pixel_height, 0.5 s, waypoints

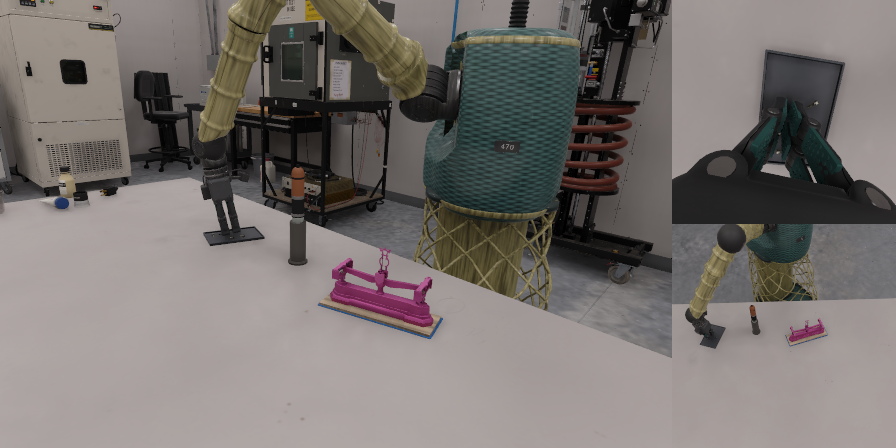R -283 405 1153, 17 98 5, 30 0 -95, 6. Camera 429, 1 32 95, 100 -3 0

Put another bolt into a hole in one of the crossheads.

R229222035500500500499
